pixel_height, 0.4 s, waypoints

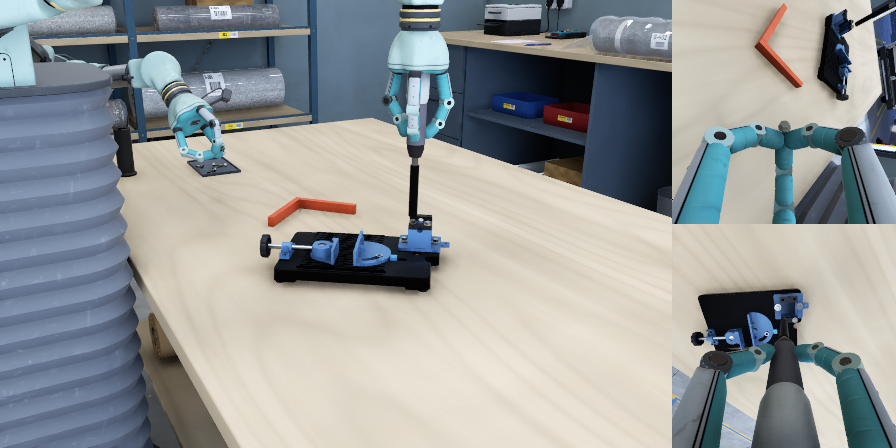R 122 216 1015, 0 100 -1, 74 0 -68, 22, tips 0 -19 145, 16 11 146, -16 8 146. L -246 331 1320, 54 65 -54, 48 -76 -44, 0, tips 0 9 132, 8 -4 132, -5 -3 131. Base. Camera 438, 0 34 94, 100 1 0

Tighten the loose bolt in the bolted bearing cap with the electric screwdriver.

R415134215500500500485t500524487i471480478m531484479 L215155107500500500501t500493495i489508490m508505493 B500500500
